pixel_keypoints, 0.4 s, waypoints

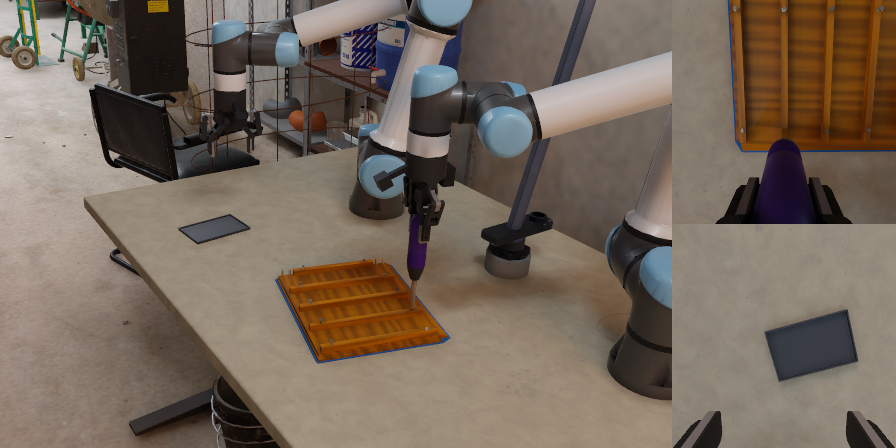R -250 -178 1733, -4 90 42, -92 14 -38, 84. L 157 4 1364, -4 90 43, -31 -42 85, 36. Camera 1547, 4 -90 -43

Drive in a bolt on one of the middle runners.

R394314500 L588415501577496498587512504
